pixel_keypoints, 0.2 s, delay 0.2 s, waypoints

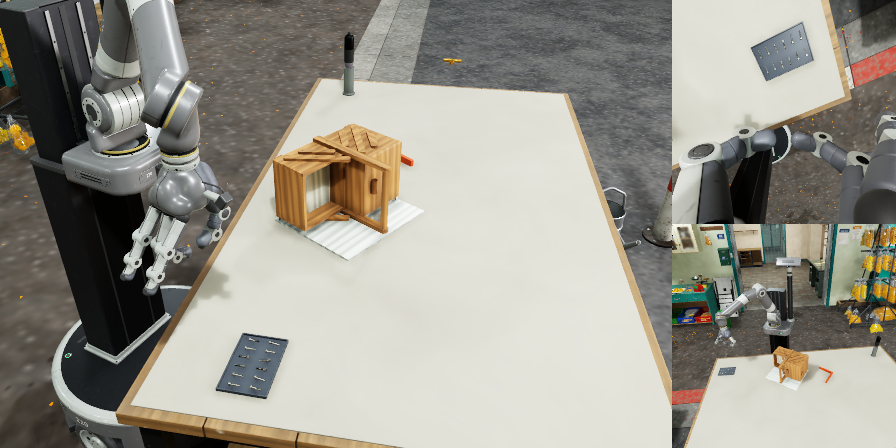R -252 48 1076, -1 83 56, -61 44 -66, 17, tips 0 -22 157, 30 119 162, 0 18 158, -30 118 162. Base. Camera 855, 0 -84 -55

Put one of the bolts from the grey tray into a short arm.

R370532525383604522374620523t500502500i500488509m500498500r500488508 B500500500
